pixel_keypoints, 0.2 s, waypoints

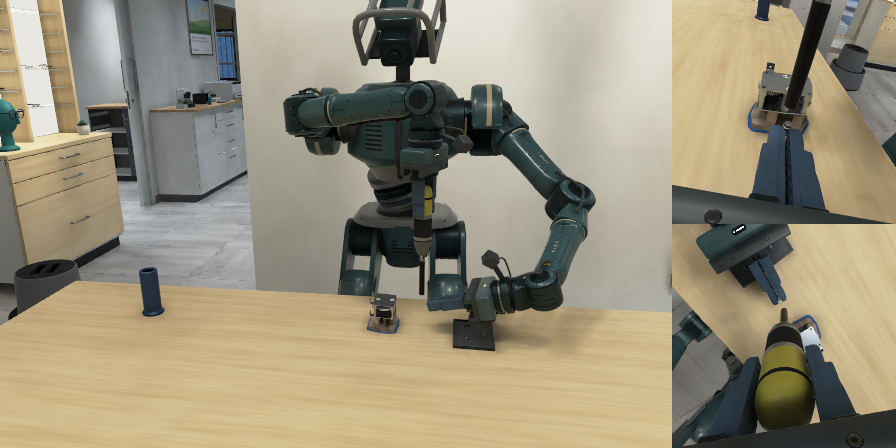R 168 -28 1058, 2 96 28, -56 24 -79, 35. L 196 161 1104, -89 18 41, 36 -27 89, 2. Base. Camera 530, -3 -96 -28

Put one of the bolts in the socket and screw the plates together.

R587382500588474487584477513 L650607504592614506588622501
